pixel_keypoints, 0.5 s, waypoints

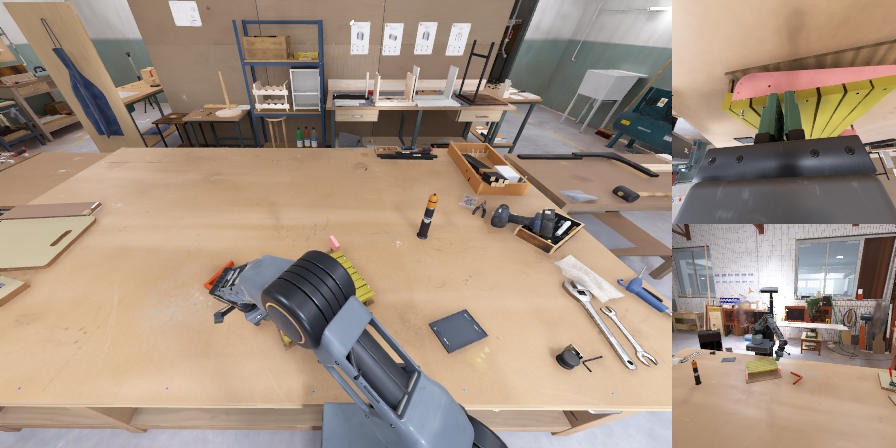R -196 263 719, 30 61 74, -49 -56 66, 6. Base. Camera 1507, 0 -76 -65

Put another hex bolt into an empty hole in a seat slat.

R411607506435635508433628500 B500500500
